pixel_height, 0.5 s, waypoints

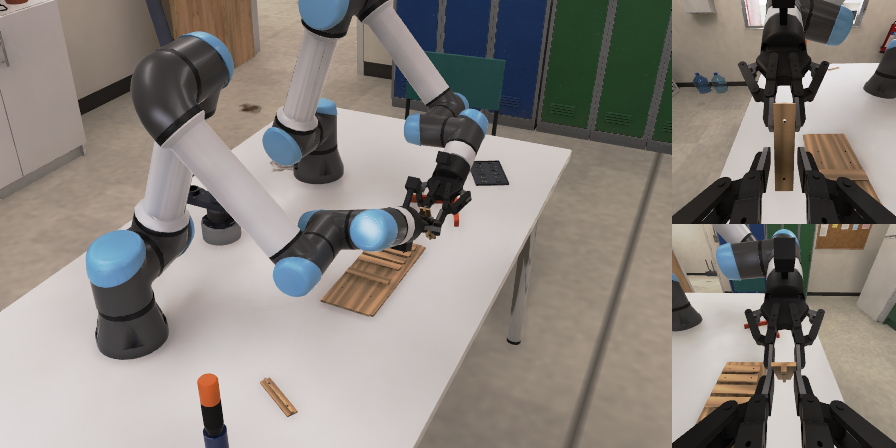R 170 814 1348, 42 42 81, 89 -1 -46, 22. L 200 833 1404, -41 43 -80, -88 1 47, 30. Camera 1013, -1 52 85, 100 2 0

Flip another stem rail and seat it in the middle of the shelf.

R421220199500500500496 L431215179500500500500
